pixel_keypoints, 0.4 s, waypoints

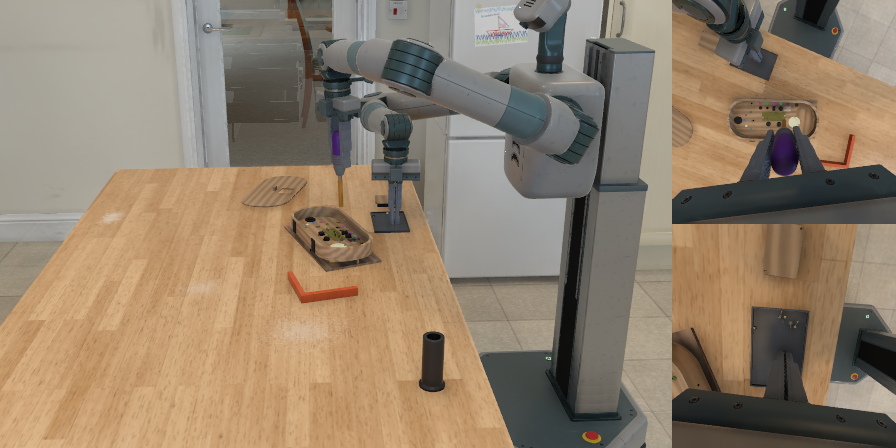R 161 -13 2201, 1 94 35, 100 1 -4, 2. L 12 -155 1968, 5 92 39, 53 30 -79, 34. Base. Camera 1562, -1 -93 -36

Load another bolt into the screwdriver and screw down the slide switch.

R558428499552491499563491499 L501332500509407501499400498 B500500500
